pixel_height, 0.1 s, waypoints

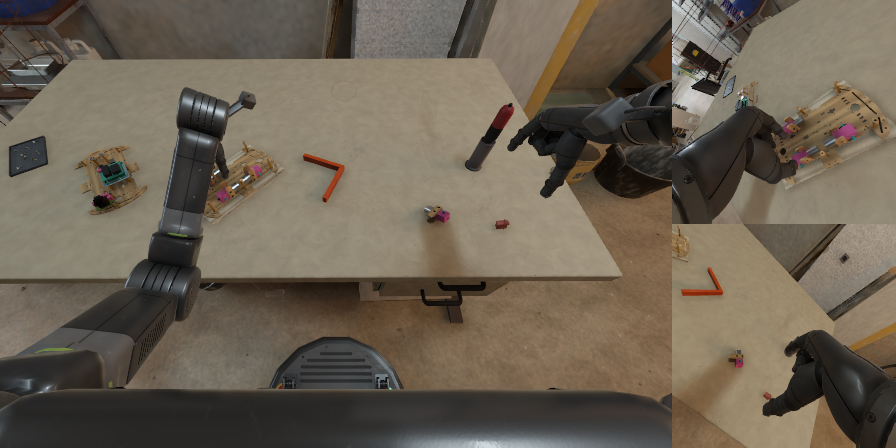R 330 330 320, 0 100 0, -17 0 98, 63, tips 15 -6 124, 15 100 125, 6 43 74, -10 40 66, -21 39 59. L -291 477 453, 1 100 -4, 78 -3 -63, 23, tips 15 -21 124, 16 -74 126, 6 -44 74, -10 -41 66, -21 -39 60. Base. Head 0 55. Camera 586, 0 85 53, 100 0 0

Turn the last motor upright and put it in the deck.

R514169236501493487498t500502500i500499500m500500500r500500500l500500499 L212165130500512500501t500500500i500500500m500500499r500500500l500500500 B500500500 E497500
